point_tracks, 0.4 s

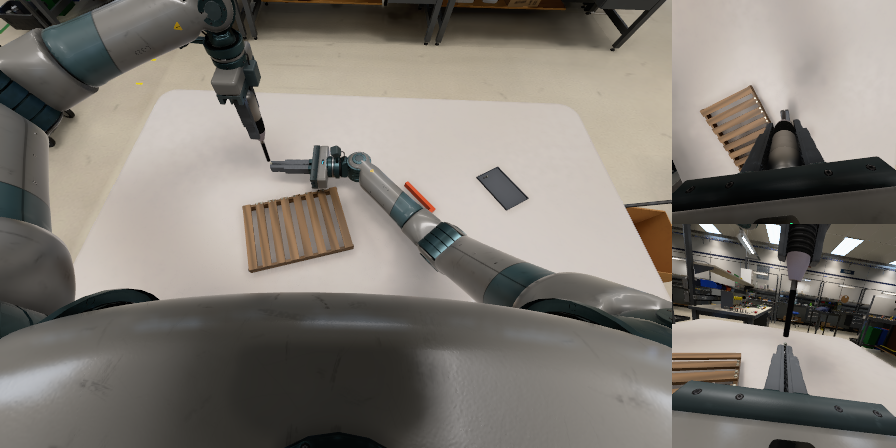R -189 -178 758, -100 -3 7, 5 -91 42, 2. L -202 -243 616, 0 42 91, 5 -91 42, 36. Base. Camera 709, 0 -42 -91
0: (312.5, 165.8, 0.749)
1: (273.6, 168.4, 0.753)
2: (274.7, 162.6, 0.762)
10: (237.9, 81.4, 0.507)
11: (257.0, 118.4, 0.627)
12: (252.8, 134.8, 0.604)
base: (0.000, 0.000, 0.000)

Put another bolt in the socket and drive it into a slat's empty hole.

0: (312.5, 165.8, 0.749)
1: (273.5, 168.7, 0.752)
2: (274.8, 162.3, 0.762)
10: (241.0, 84.4, 0.513)
11: (258.1, 125.4, 0.626)
12: (256.6, 131.4, 0.618)
